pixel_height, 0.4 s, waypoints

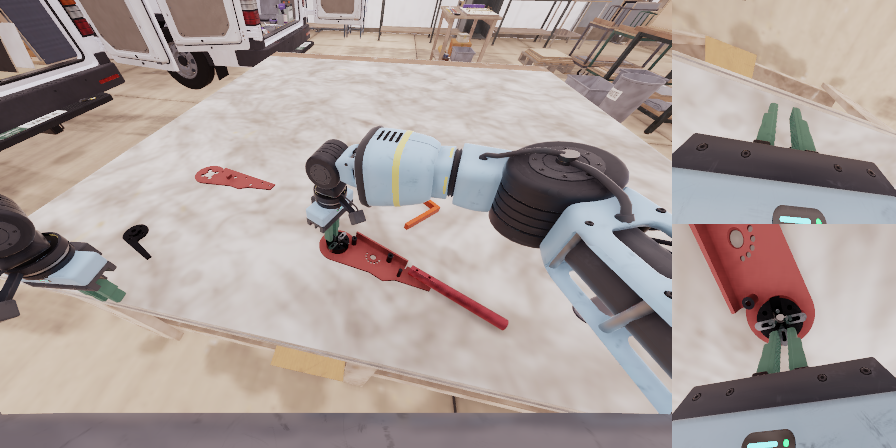R -12 450 356, 0 100 0, -61 0 -79, 11. L -439 419 181, 0 100 0, -100 0 7, 18. Base. Head 0 49. Camera 484, 0 76 65, 100 0 0

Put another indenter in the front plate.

R330233034500500501515 L109294065500499500500 B500500500 E501500
